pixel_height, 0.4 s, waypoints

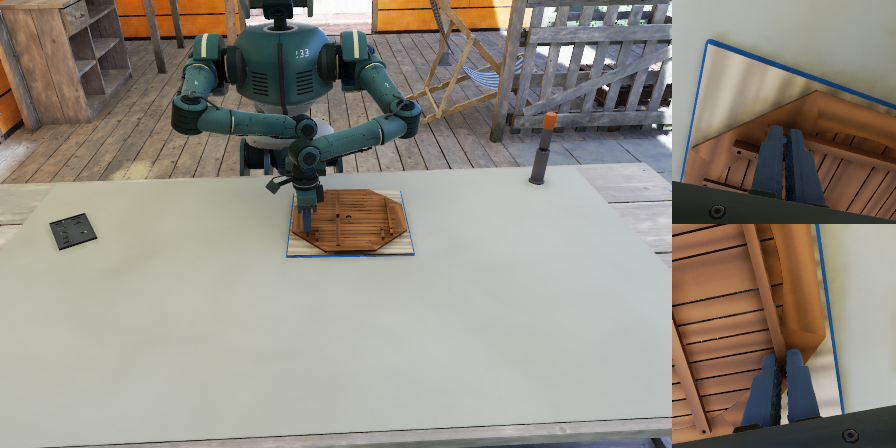R -94 762 1285, 1 99 -14, -100 0 -4, 7. L -87 753 1127, -1 100 -1, -11 1 99, 5. Base. Camera 793, -1 55 83, 100 1 0

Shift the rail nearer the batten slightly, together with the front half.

R307196036501500499493 L308232016501504499495 B500500500
